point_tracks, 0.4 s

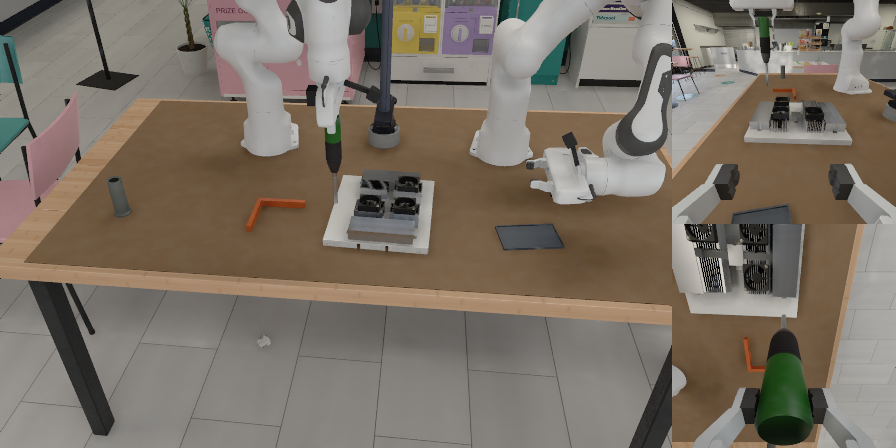R -6 -227 1367, 6 81 58, -13 59 -80, 37. L 468 -118 1455, -99 -5 12, 13 -58 80, 70. Camera 939, -3 -81 -59
0: (328.6, 69.5, 1.297)
1: (333.8, 115.3, 1.390)
2: (330.4, 126.8, 1.344)
10: (585.4, 175.1, 1.440)
11: (530.2, 163.4, 1.491)
12: (535.1, 183.2, 1.419)

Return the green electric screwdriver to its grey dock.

0: (288.3, 62.8, 1.308)
1: (294.4, 112.2, 1.387)
2: (292.8, 116.2, 1.371)
10: (585.4, 175.0, 1.440)
11: (530.3, 163.4, 1.491)
12: (535.1, 183.1, 1.419)
